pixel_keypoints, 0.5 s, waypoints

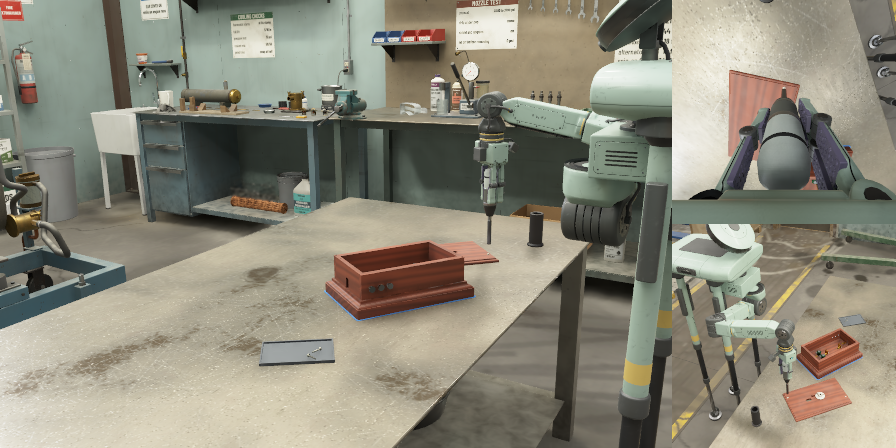R 426 -81 1776, 4 96 27, 38 24 -89, 35. Base. Camera 1359, -3 -96 -27

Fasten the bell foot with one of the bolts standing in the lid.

R652410505646470503656476508
